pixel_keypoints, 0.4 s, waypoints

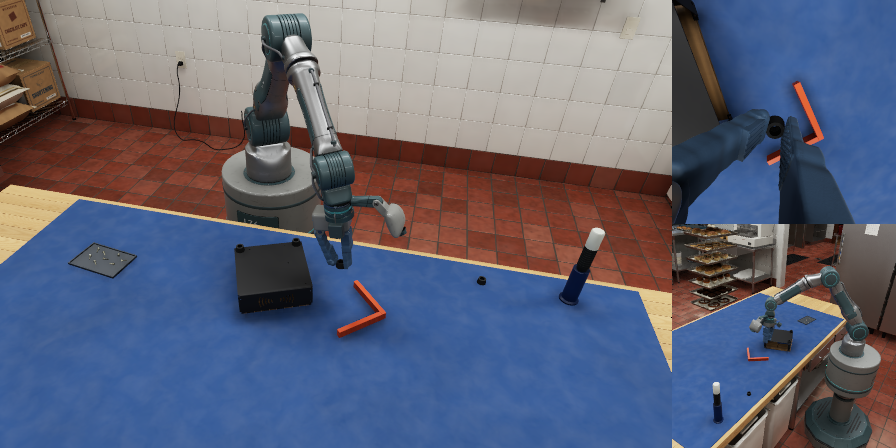R 21 90 1173, 10 83 56, 97 4 -25, 18. Base. Camera 884, 3 -81 -59

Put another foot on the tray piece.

R470508485470568485481573482 B500500500
